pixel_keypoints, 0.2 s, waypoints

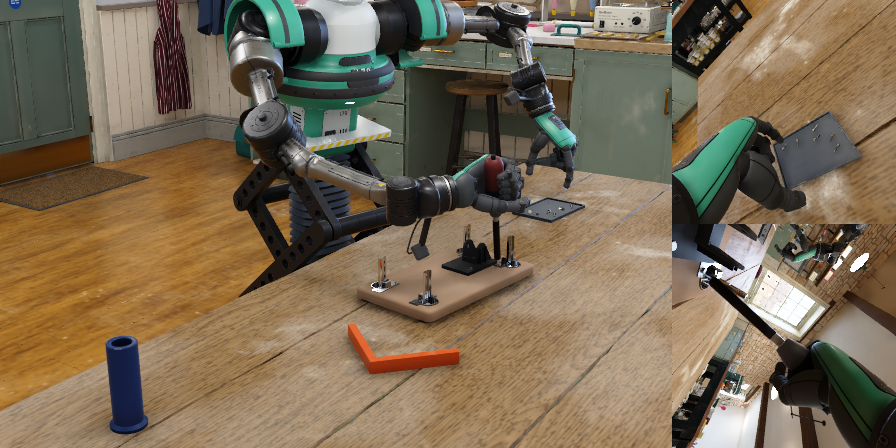R 324 -45 1487, 94 14 -31, 34 -47 81, 0, tips 35 64 103, 20 37 69, 5 36 69, -9 31 66, -21 29 65. L 470 -106 2007, -12 91 41, -78 -34 53, 51, tips 15 -1 124, 15 -92 125, 6 -43 74, -10 -41 66, -21 -39 60. Base. Camera 594, -1 -95 -31

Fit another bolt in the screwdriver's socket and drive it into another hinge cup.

R624440499695459500697451500t499501499i500506488m500507489r498509484l499510483 L722351500t500500500i500500500m500500500r500500500l500500500 B500500500
